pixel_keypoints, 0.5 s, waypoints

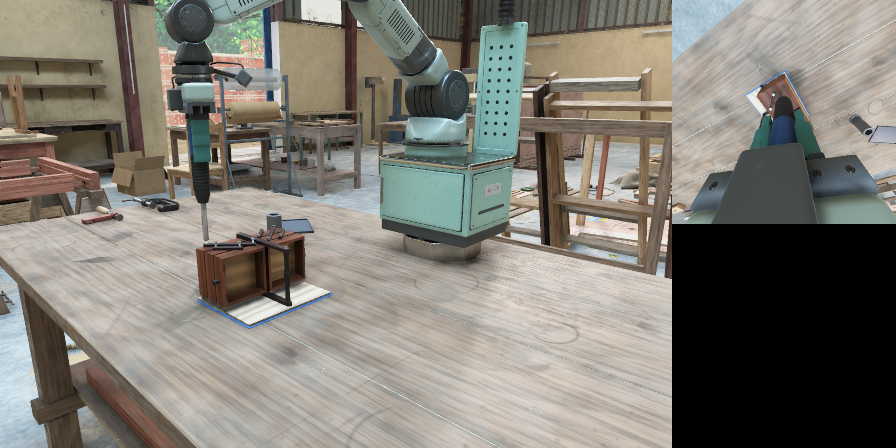R -246 -126 889, 1 97 26, -43 -23 87, 31. Camera 389, -1 -97 -26

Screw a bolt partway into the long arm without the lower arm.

R359292500366395515363393485
